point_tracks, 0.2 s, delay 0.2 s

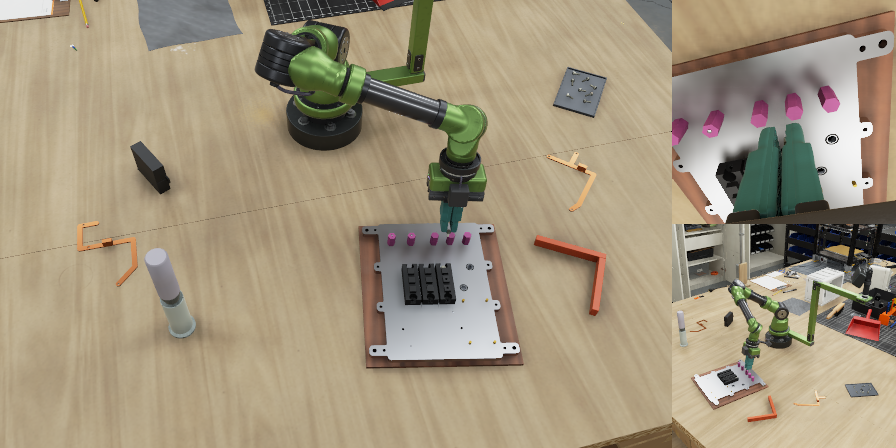R 208 -2 1196, -1 73 68, 100 2 -1, 7. Camera 1033, 0 -61 -79
0: (456.9, 170.6, 1.114)
1: (440.7, 221.5, 1.196)
2: (455.1, 221.9, 1.196)

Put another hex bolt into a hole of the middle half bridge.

0: (433.5, 195.8, 1.102)
1: (421.4, 248.2, 1.179)
2: (432.6, 248.1, 1.179)
